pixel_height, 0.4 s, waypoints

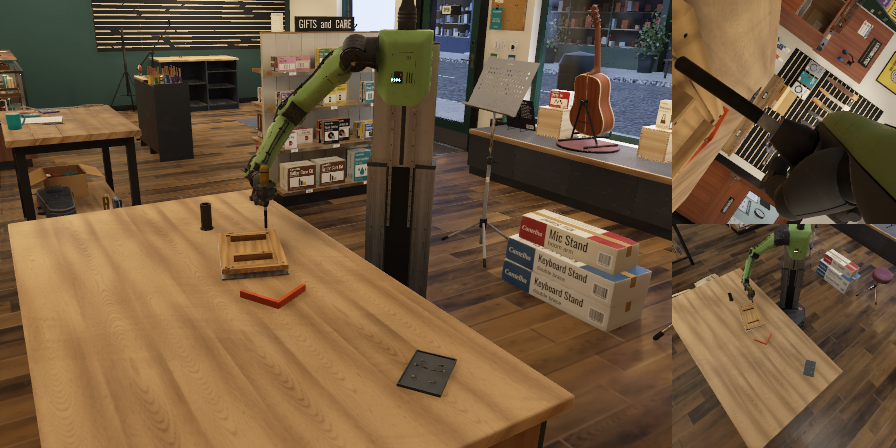R -260 583 1834, -38 3 -93, 93 3 -38, 0, tips 35 64 102, 20 38 67, 5 37 67, -10 35 60. Base. Camera 750, 0 34 94, 100 -1 0

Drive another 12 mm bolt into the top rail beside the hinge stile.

R254198165500501500500t500501499i501508491m500508495r499507493 B500500500
